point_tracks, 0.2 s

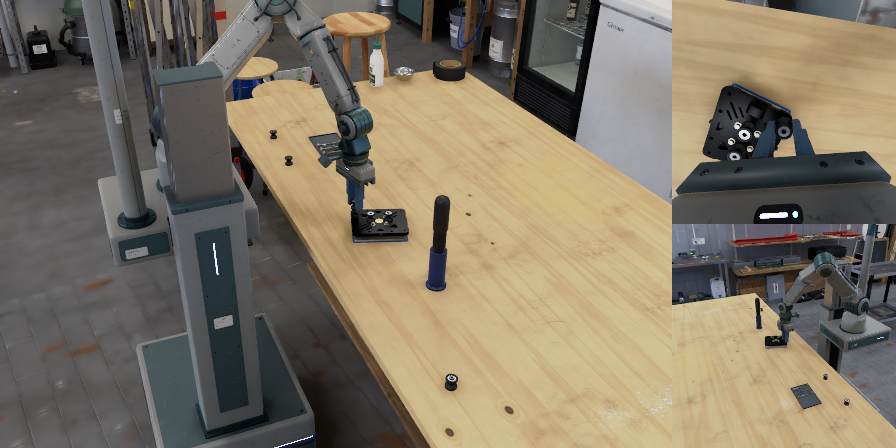R 50 -57 1847, 2 84 54, -55 -44 70, 23. Base. Camera 1006, -1 -84 -54
0: (354.2, 160.2, 1.782)
1: (359.2, 204.7, 1.832)
2: (349.6, 197.7, 1.863)
base: (0.000, 0.000, 0.000)

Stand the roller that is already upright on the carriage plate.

0: (353.8, 161.2, 1.785)
1: (356.3, 203.7, 1.843)
2: (351.9, 200.5, 1.857)
